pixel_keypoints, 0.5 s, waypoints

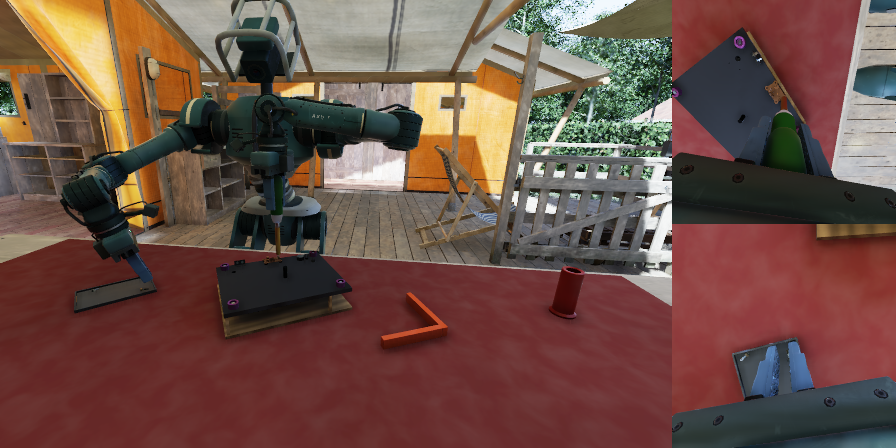R -437 116 709, 26 84 47, 58 25 -77, 13. L -143 -50 736, -1 95 30, 36 -28 89, 34. Base. Camera 370, 2 -95 -30

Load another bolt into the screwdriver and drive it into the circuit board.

R280523506310583503312589511 L436389500441465480437468521 B500500500
